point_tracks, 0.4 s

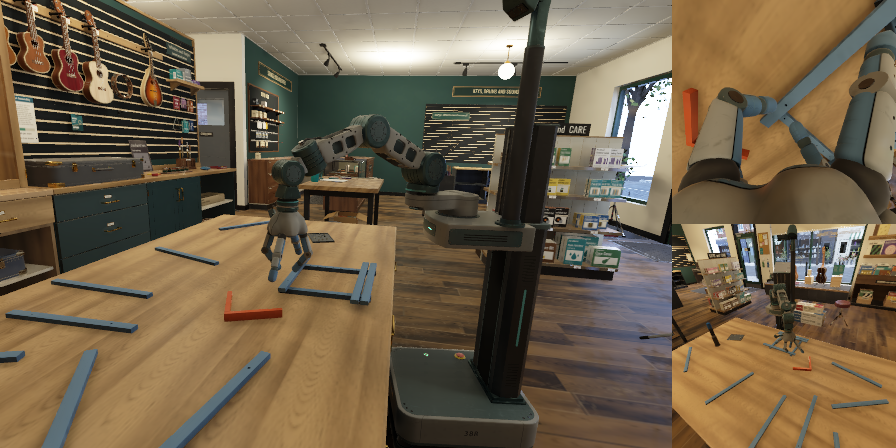R -138 119 994, -4 98 21, 98 7 -16, 31, tips 0 -26 155, 118 0 143, 0 24 154, -119 0 143. Base. Camera 398, 4 -98 -21
0: (286.4, 223.6, 0.968)
1: (277.3, 264.5, 0.998)
2: (294.7, 266.2, 0.989)
3: (0.000, -0.026, 0.155)
4: (0.118, 0.000, 0.143)
5: (0.000, 0.024, 0.154)
6: (-0.119, 0.000, 0.143)
base: (0.000, 0.000, 0.000)

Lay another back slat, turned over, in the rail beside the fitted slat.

0: (286.4, 230.0, 0.972)
1: (274.8, 270.3, 1.002)
2: (297.2, 272.6, 0.992)
3: (0.000, -0.032, 0.157)
4: (0.124, 0.000, 0.138)
5: (0.000, 0.033, 0.157)
6: (-0.124, 0.000, 0.138)
